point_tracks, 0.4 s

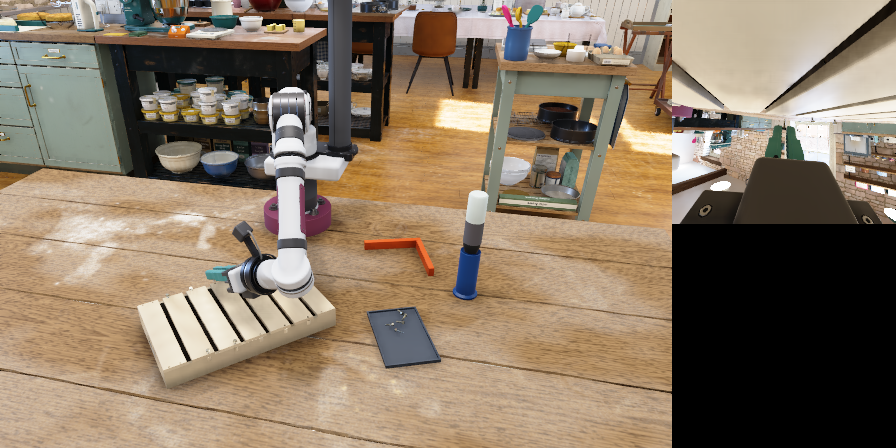R -232 94 989, -68 6 74, -69 32 -65, 6. Camera 1376, 0 -88 -47
0: (248.9, 272.9, 0.901)
1: (220.0, 269.4, 0.998)
2: (208.5, 274.6, 0.981)

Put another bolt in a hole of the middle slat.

0: (250.0, 276.1, 0.905)
1: (219.8, 272.9, 1.000)
2: (211.1, 276.8, 0.987)
